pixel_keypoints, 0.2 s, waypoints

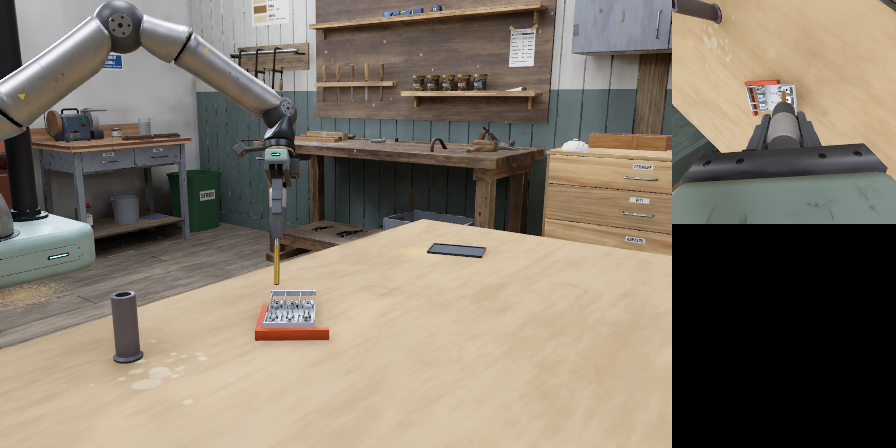R -121 -26 1252, 1 96 -26, 2 26 96, 36. Base. Camera 430, 0 -98 -22

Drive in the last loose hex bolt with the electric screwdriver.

R443401500440476504443485496
